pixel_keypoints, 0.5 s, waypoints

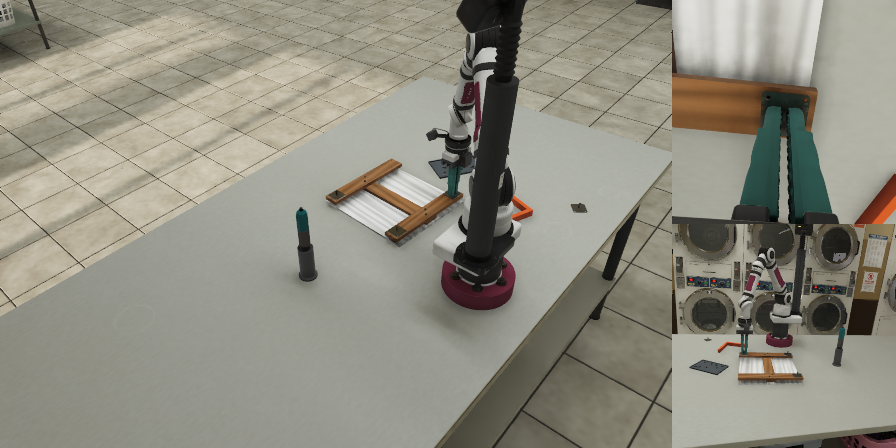R 332 -96 1589, 4 78 62, 73 -45 52, 5. Camera 975, -5 -78 -62

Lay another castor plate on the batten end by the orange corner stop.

R619394500610453498618445503
